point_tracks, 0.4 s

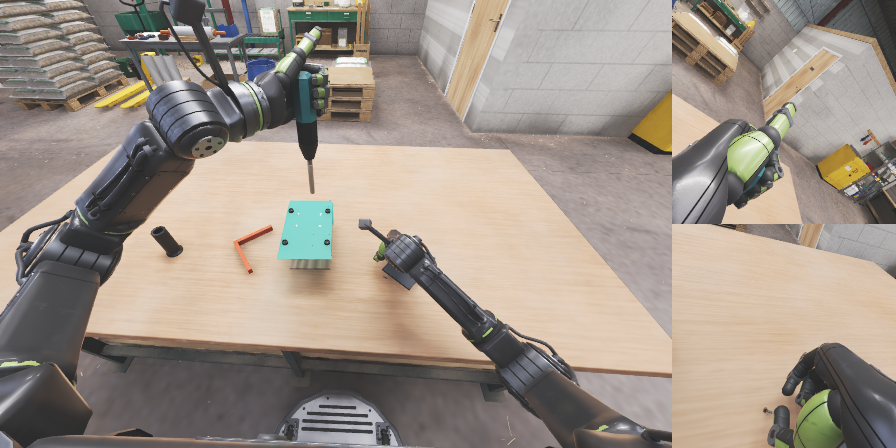R 131 86 703, -29 50 82, 56 -60 57, 4, tips 18 33 106, 18 61 108, 7 43 75, -10 40 66, -22 39 59. L 14 -213 354, 99 -6 14, 14 72 -68, 0, tips 65 -96 79, 22 -36 71, 5 -35 72, -11 -34 72, -29 -48 79. Base. Head 2 47. Camera 1369, 0 -68 -73
0: (399.0, 233.0, 0.605)
1: (376.9, 254.3, 0.696)
2: (380.5, 248.9, 0.710)
3: (0.018, 0.033, 0.106)
4: (0.018, 0.061, 0.108)
5: (0.007, 0.043, 0.075)
6: (-0.010, 0.040, 0.066)
7: (-0.022, 0.039, 0.059)
10: (262.4, 80.3, 0.338)
11: (345.2, 84.5, 0.348)
12: (343.1, 80.4, 0.361)
13: (0.065, -0.096, 0.079)
14: (0.022, -0.036, 0.071)
15: (0.005, -0.035, 0.072)
16: (-0.011, -0.034, 0.072)
17: (-0.029, -0.048, 0.079)
base: (0.000, 0.000, 0.000)
head: (0.034, 0.819)

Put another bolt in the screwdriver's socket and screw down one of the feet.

0: (397.5, 234.9, 0.616)
1: (375.8, 256.3, 0.706)
2: (379.0, 250.8, 0.720)
7: (-0.021, 0.039, 0.059)
10: (262.2, 79.2, 0.337)
11: (345.3, 84.1, 0.347)
12: (343.1, 80.0, 0.361)
14: (0.022, -0.039, 0.065)
15: (0.005, -0.038, 0.065)
16: (-0.011, -0.035, 0.067)
17: (-0.029, -0.048, 0.077)
head: (0.035, 0.820)
